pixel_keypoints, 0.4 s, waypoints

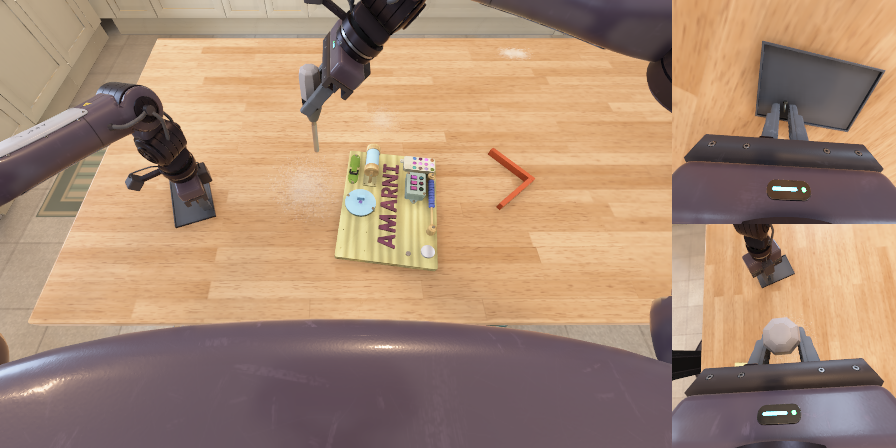R -48 -221 537, -60 37 71, 0 -89 46, 34. L -321 -53 737, 0 47 88, -44 -79 42, 12. Base. Head 0 62. Camera 643, 0 -47 -89

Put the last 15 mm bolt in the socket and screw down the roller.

R515234498472319513473308484 L347422503367461500370473505 B500500500 E500499
